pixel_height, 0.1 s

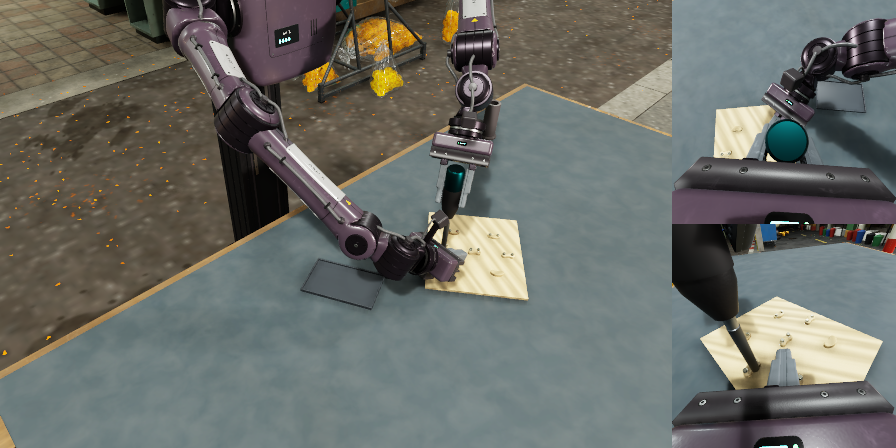R 252 750 806, 71 47 52, 60 -1 -80, 0. L 219 616 823, -20 82 -54, -94 0 35, 35. Base. Camera 772, 0 64 77, 100 1 0

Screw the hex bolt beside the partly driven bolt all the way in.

R457257015500500502500 L451197157500500500465 B500500500
